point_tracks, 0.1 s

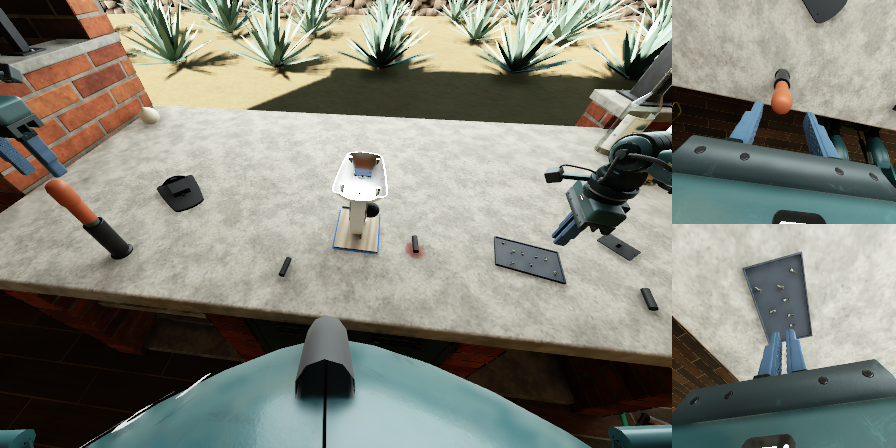R 493 29 557, 0 69 72, 36 -68 64, 8. L -541 -102 466, 1 69 73, 99 8 -9, 56. Base. Camera 522, 0 -68 -73
0: (601.4, 194.0, 0.470)
1: (561.3, 240.8, 0.548)
2: (558.6, 231.7, 0.566)
10: (-29.2, 99.0, 0.378)
11: (58.1, 168.5, 0.462)
12: (21.3, 165.9, 0.469)
base: (0.000, 0.000, 0.000)

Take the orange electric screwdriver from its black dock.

0: (603.3, 201.5, 0.479)
1: (563.1, 246.4, 0.557)
2: (560.5, 236.9, 0.575)
10: (-29.0, 99.0, 0.378)
11: (58.3, 168.5, 0.462)
12: (21.4, 165.9, 0.469)
